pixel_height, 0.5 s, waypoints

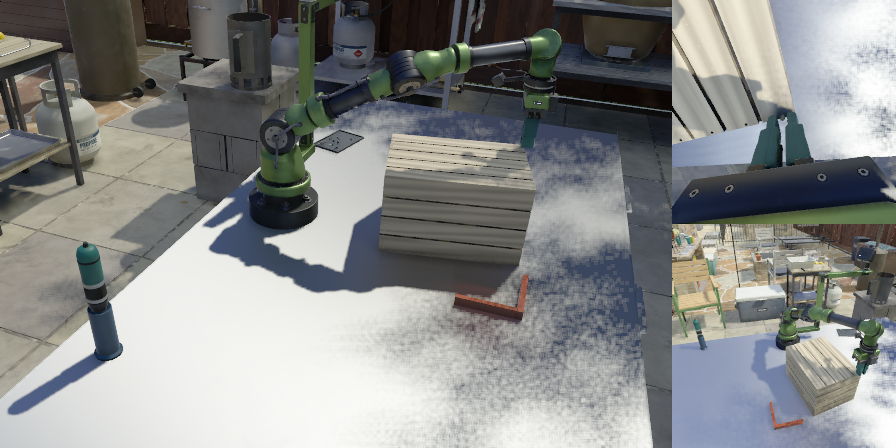R 463 537 1294, 1 100 0, 23 0 97, 11. Camera 745, 2 51 86, 100 -3 0

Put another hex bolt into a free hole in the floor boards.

R527138211500500500502
